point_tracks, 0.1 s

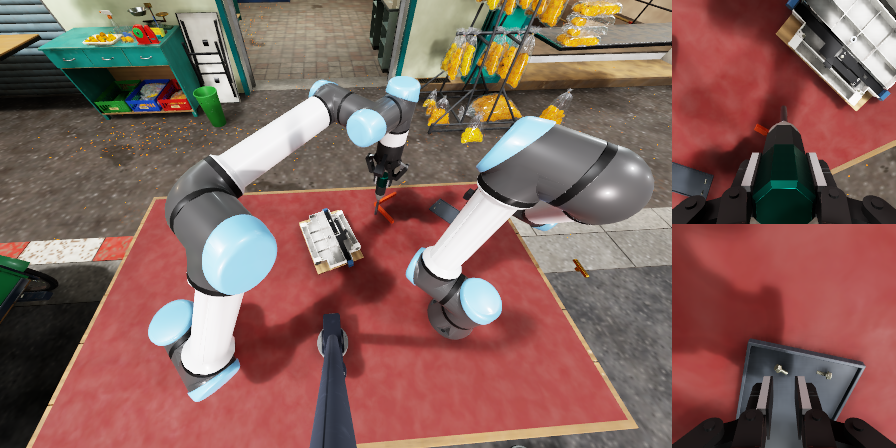R 575 -52 1012, -12 47 87, -57 69 -45, 17. L 157 -149 745, 0 58 82, -90 -36 26, 33. Camera 852, 0 -56 -83
0: (480.5, 196.1, 0.908)
1: (463.5, 208.8, 1.021)
2: (460.9, 214.2, 1.004)
10: (389.0, 147.4, 0.647)
11: (374.5, 175.7, 0.752)
12: (389.7, 180.6, 0.739)

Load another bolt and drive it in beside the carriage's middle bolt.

0: (480.5, 195.7, 0.909)
1: (462.6, 208.8, 1.021)
2: (461.4, 214.3, 1.004)
10: (389.1, 147.1, 0.646)
11: (379.2, 176.9, 0.747)
12: (385.0, 178.8, 0.742)
